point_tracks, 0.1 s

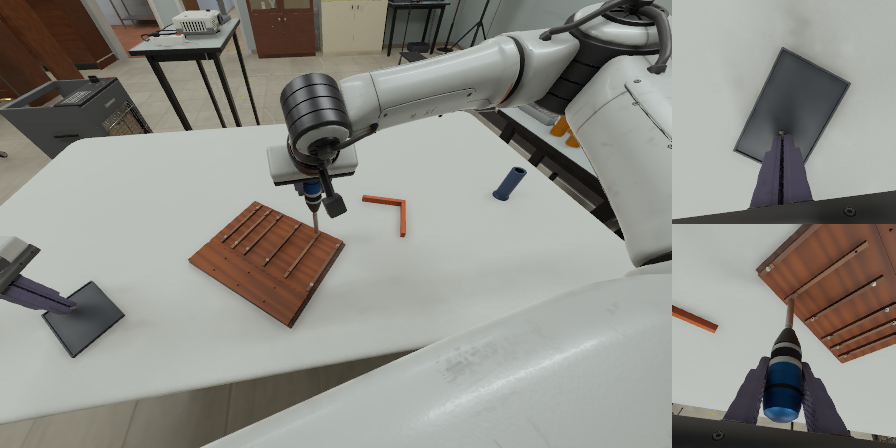R -53 -78 486, -12 12 98, -98 17 -14, 37. L -574 175 472, 0 64 77, 5 77 -64, 2. Base. Head -20 50. Camera 499, 0 -64 -77
0: (311.8, 166.3, 0.367)
1: (323.7, 185.0, 0.490)
2: (297.5, 188.8, 0.482)
10: (-4.0, 280.7, 0.380)
11: (58.5, 311.2, 0.465)
12: (66.0, 300.8, 0.479)
base: (0.000, 0.000, 0.000)
head: (-0.348, 0.874)

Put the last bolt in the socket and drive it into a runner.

0: (312.3, 167.3, 0.366)
1: (321.8, 185.9, 0.488)
2: (300.1, 189.1, 0.481)
10: (-4.5, 280.5, 0.379)
11: (58.5, 310.6, 0.465)
12: (65.4, 301.0, 0.478)
